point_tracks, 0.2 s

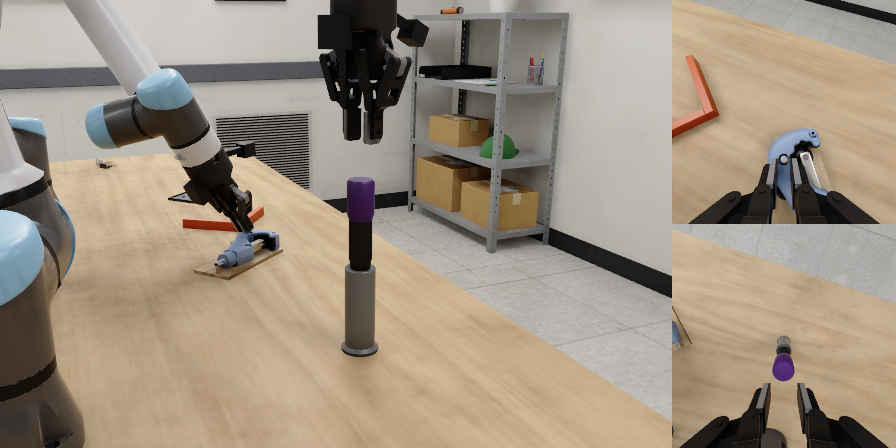R 31 -121 779, 0 96 29, 64 22 -74, 28. L -173 -8 1201, 36 73 58, 72 18 -67, 13. Camera 1163, 0 -96 -29
0: (362.4, 12.6, 0.744)
1: (347.9, 117.7, 0.797)
2: (375.5, 122.0, 0.761)
10: (208.3, 166.9, 1.132)
11: (245.0, 220.4, 1.190)
12: (233.5, 217.2, 1.212)

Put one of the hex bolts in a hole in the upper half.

10: (207.7, 156.4, 1.128)
11: (244.6, 210.6, 1.186)
12: (233.1, 207.6, 1.208)
